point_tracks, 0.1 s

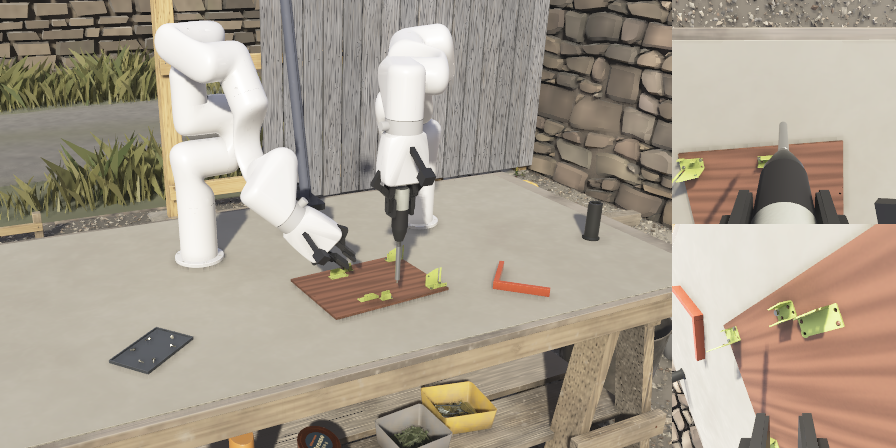R 17 75 1661, 73 56 39, -67 69 27, 16. L 131 -42 1467, -1 94 35, -91 14 -40, 34. Camera 765, 1 -93 -36
0: (303.6, 226.4, 1.614)
1: (347.8, 250.0, 1.656)
2: (337.3, 260.6, 1.666)
10: (401.8, 145.1, 1.425)
11: (387.5, 204.1, 1.456)
12: (410.6, 200.7, 1.478)

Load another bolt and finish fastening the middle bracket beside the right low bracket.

0: (304.5, 225.3, 1.626)
1: (347.8, 249.6, 1.669)
2: (338.1, 261.7, 1.668)
10: (397.2, 145.6, 1.448)
11: (386.3, 203.2, 1.483)
12: (403.1, 200.8, 1.499)
